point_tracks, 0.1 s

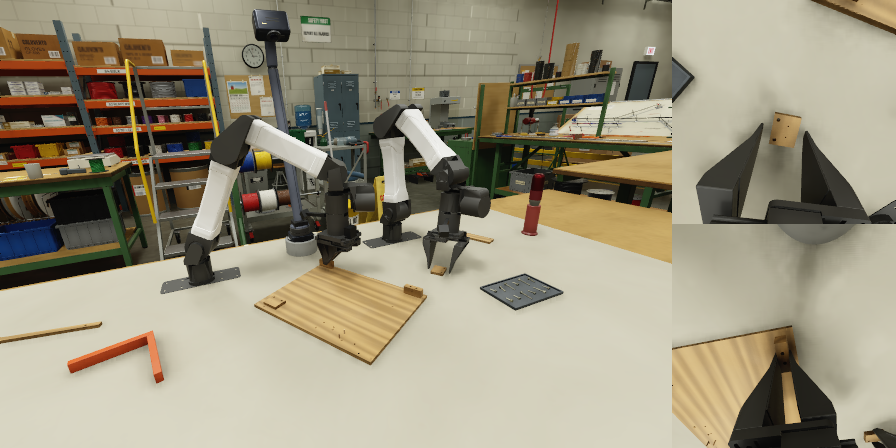R -25 99 846, 5 94 33, 60 -29 74, 13. L 275 113 814, -5 98 20, -84 -15 52, 52. Camera 1161, -5 -94 -33
0: (323.3, 217.5, 0.807)
1: (322.1, 261.1, 0.834)
2: (329.6, 256.6, 0.858)
10: (443.9, 221.4, 0.790)
11: (425.1, 262.9, 0.832)
12: (452.7, 268.8, 0.795)

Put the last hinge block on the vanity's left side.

0: (323.2, 217.5, 0.807)
1: (323.2, 260.4, 0.838)
2: (328.4, 257.3, 0.855)
10: (443.9, 221.5, 0.790)
11: (426.3, 263.2, 0.831)
12: (451.3, 268.6, 0.797)
